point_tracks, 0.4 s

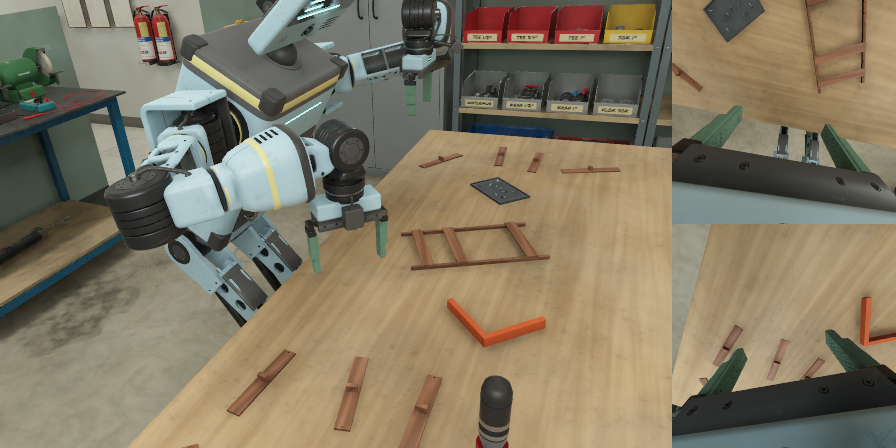R 23 58 958, 7 88 47, 94 -21 25, 110. L 203 -293 1323, 7 88 47, -43 45 -78, 110. Base. Camera 674, -7 -88 -47
0: (343.9, 194.3, 0.902)
1: (313.0, 264.5, 0.941)
2: (382.3, 247.9, 0.974)
10: (418.5, 51.8, 1.267)
11: (409.9, 110.3, 1.273)
12: (426.7, 95.3, 1.374)
base: (0.000, 0.000, 0.000)

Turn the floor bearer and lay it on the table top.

0: (343.8, 194.0, 0.902)
1: (312.9, 264.2, 0.941)
2: (382.3, 247.6, 0.974)
10: (420.0, 55.0, 1.264)
11: (411.1, 112.9, 1.274)
12: (428.4, 98.9, 1.366)
